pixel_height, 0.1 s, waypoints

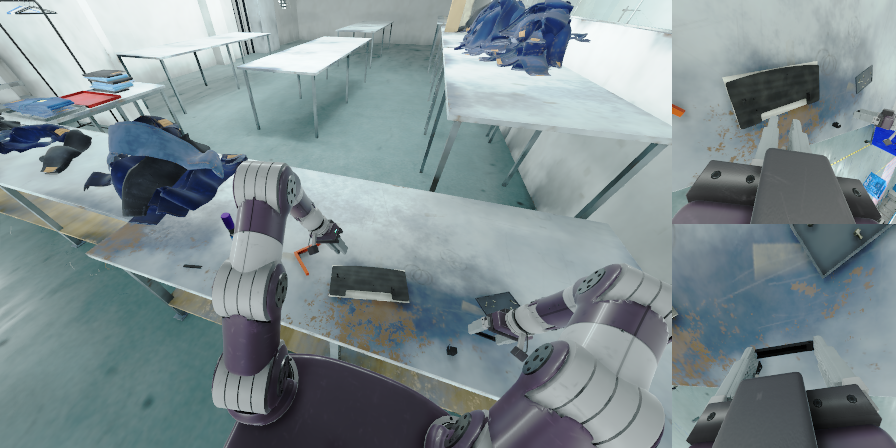R 484 768 255, -18 98 11, 93 21 -29, 81. L 18 625 490, 53 85 -1, 78 -49 -39, 18. Base. Camera 833, 0 71 70, 100 0 0

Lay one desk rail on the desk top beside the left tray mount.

R454315081520461510490 L348252161503502481499 B500500500
